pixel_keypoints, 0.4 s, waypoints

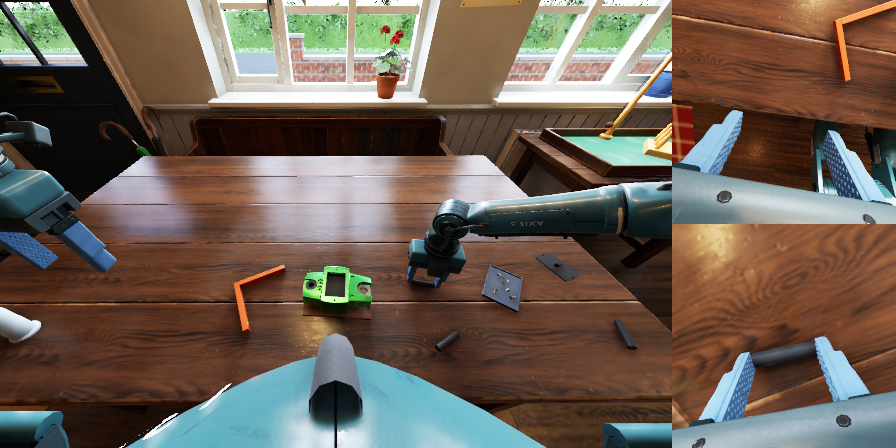R 226 143 575, 0 73 68, 98 14 -15, 58. L -348 46 295, 1 73 68, 100 4 -6, 76. Base. Head 0 43. Camera 520, 0 -73 -68

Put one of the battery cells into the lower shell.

R606515435576563442604569447 L141432503270553502203548499 B500500500
